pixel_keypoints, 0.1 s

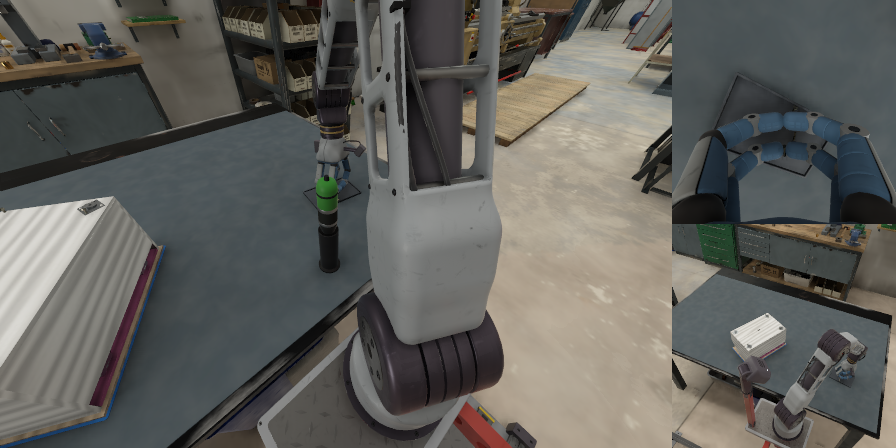R -4 -100 668, 3 82 58, -47 52 -71, 0, tips 18 -7 130, 18 7 130, -18 9 131, -18 -9 131. Base. Camera 433, 0 -70 -72

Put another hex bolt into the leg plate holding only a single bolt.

R488375474492440464489443464t500500500i500498499m500496498r500504498 B500500500
